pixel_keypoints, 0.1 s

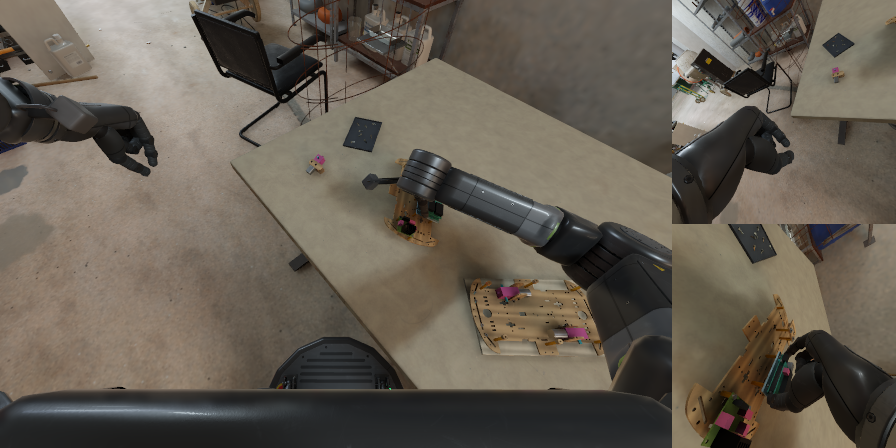R 221 -59 649, 33 56 76, 22 -83 51, 43, tips 14 7 124, 14 85 125, 6 45 63, -10 42 56, -22 41 51. L -325 -103 452, 0 52 85, -18 84 -52, 0, tips 15 -36 124, 16 -58 125, 6 -43 74, -10 -40 66, -21 -39 59. Base. Head 0 55. Camera 587, 0 -53 -85

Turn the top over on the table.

R579413513583476518584454506t502531495i504466493m500500501r500500500l500500500 L257313500308416500315403500t500500500i500500499m500500500r500500501l501500500 B500500500
